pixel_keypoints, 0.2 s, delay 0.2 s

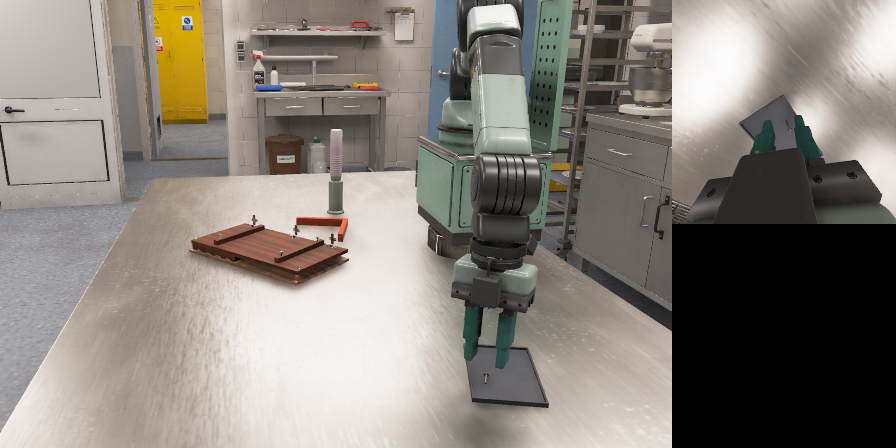R 198 168 777, -4 97 23, -87 -15 48, 30. Camera 443, 0 -96 -29

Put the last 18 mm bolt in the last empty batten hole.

R656563489668696503629686492
